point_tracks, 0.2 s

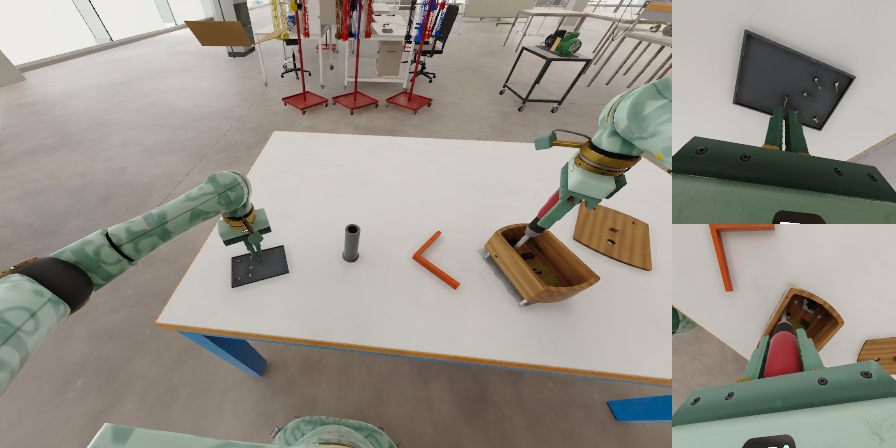R 443 -17 470, 0 67 74, 58 -60 55, 35. L -220 71 614, 0 67 74, -91 31 -28, 5. Base. Head 6 48. Camera 1299, 0 -67 -74
0: (595.1, 165.1, 0.381)
1: (545.5, 222.6, 0.455)
2: (547.1, 207.3, 0.485)
10: (241.2, 218.8, 0.525)
11: (249.9, 250.4, 0.610)
12: (259.3, 247.2, 0.618)
base: (0.000, 0.000, 0.000)
head: (0.096, 0.833)

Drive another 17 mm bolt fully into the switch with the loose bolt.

0: (592.8, 167.4, 0.385)
1: (544.1, 222.5, 0.461)
2: (545.5, 210.2, 0.485)
10: (241.4, 218.7, 0.525)
11: (249.7, 250.4, 0.610)
12: (259.9, 247.0, 0.618)
